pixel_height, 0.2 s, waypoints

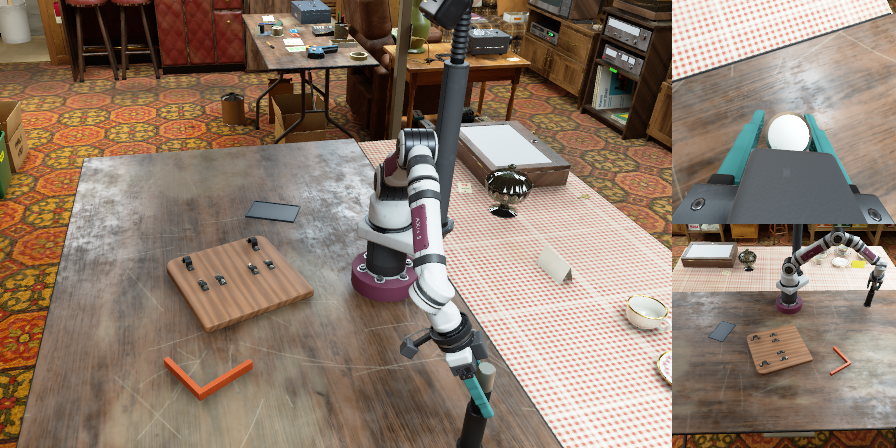R 287 800 736, 48 87 -9, -18 -1 -98, 48. Camera 932, 2 52 85, 100 -3 0

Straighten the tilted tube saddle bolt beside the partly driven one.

hold
